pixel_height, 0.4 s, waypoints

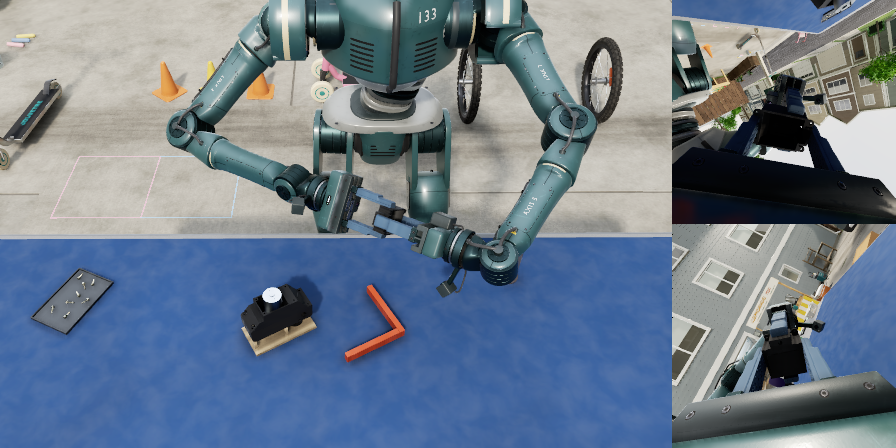R 79 780 766, 81 -10 -57, -27 80 -53, 47. L 93 784 764, -82 9 56, -50 -59 -63, 63. Base. Camera 1035, -1 72 69, 100 1 0

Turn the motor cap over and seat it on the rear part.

R382218254500500500495 L390219252500500500514
